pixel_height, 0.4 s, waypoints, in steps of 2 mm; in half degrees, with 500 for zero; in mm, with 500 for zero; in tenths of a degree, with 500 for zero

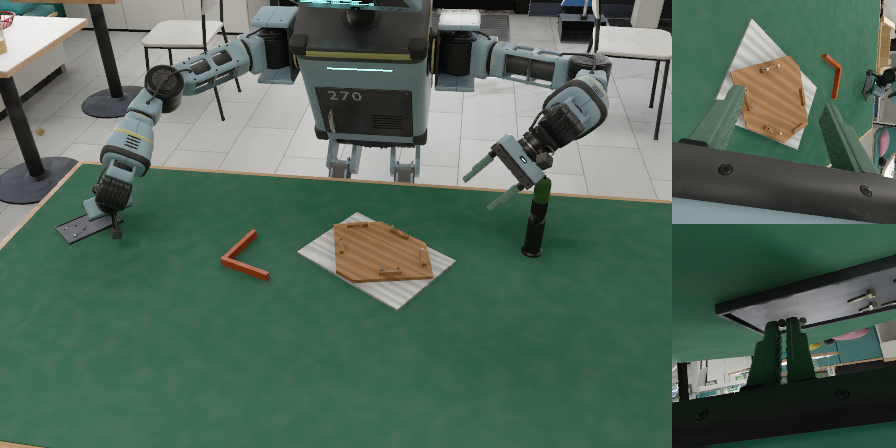R -646 974 1431, -44 67 60, -80 0 -60, 7. L 276 768 1165, -76 61 -20, -64 -67 38, 69. Base. Camera 1752, -2 59 81, 100 4 0

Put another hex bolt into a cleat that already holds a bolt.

R103210391500500500493 L479191492 B500500500
